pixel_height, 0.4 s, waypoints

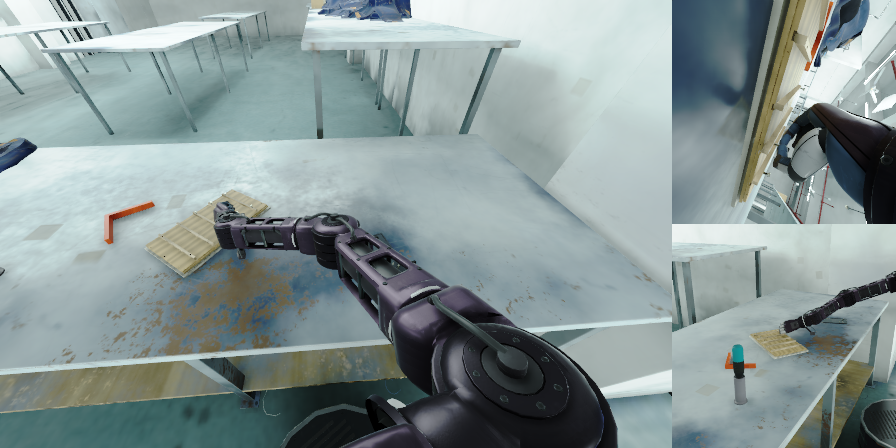R -303 480 533, 19 46 87, -98 0 21, 0, tips 15 34 90, 16 44 92, 5 36 60, -8 34 54, -18 33 49. Base. Head -34 44. Camera 516, 0 70 71, 100 0 0

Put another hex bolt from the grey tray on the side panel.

R238213034t500500499i500497499m500500500r500500500l500500500 B500500500
